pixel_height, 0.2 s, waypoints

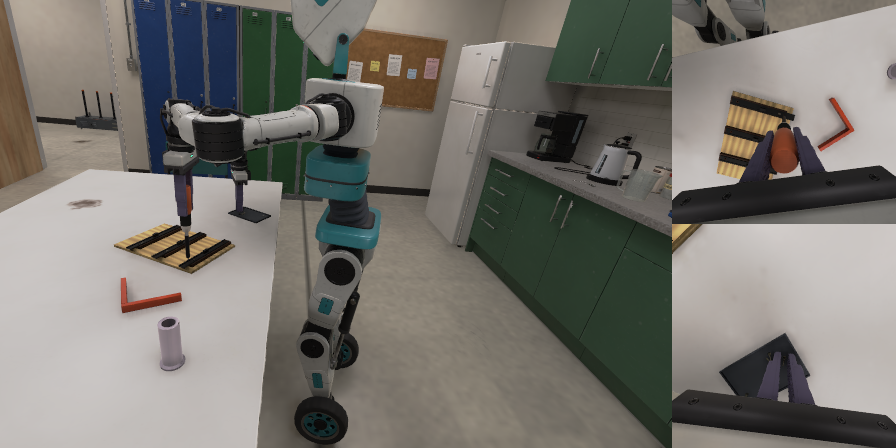R -348 555 1356, 1 100 0, -39 0 92, 13. L -381 388 902, -1 100 0, 5 0 -100, 35. Base. Camera 578, 4 40 92, 99 -11 0

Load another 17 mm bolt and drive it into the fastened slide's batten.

R238208017500500500501 L185207192500500500490 B500500500
